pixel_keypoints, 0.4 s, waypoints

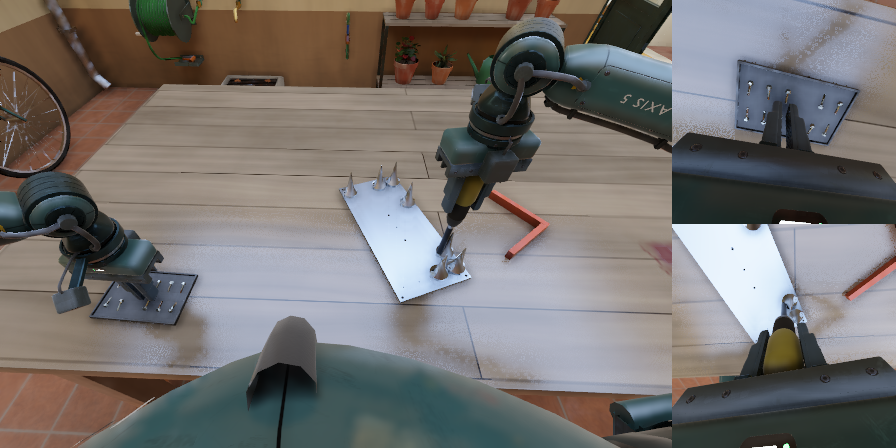R 198 -34 461, 0 66 75, 99 -10 8, 35. L -323 116 500, 0 66 75, -100 -6 6, 7. Base. Camera 477, 0 -66 -75

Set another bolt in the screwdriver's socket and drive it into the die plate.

R652370512617470513629468506 L270548501301608501319610501 B500500500
